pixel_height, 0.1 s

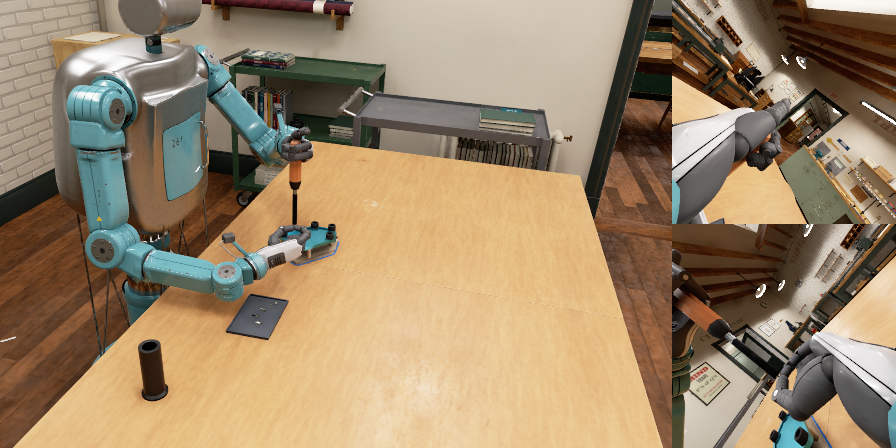R -69 643 1250, 20 -19 96, 97 -10 -22, 0, tips 18 41 106, 19 54 107, 6 45 63. L -107 438 1191, -51 -10 -85, -86 5 51, 0, tips 66 -94 79, 22 -36 64, 5 -34 61. Base. Camera 783, 2 45 89, 100 -4 0

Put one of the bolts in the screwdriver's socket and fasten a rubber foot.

R294226139500500500500t499505497i501496498m500500500 L276148355500500500500t498499500i500496495m501495493
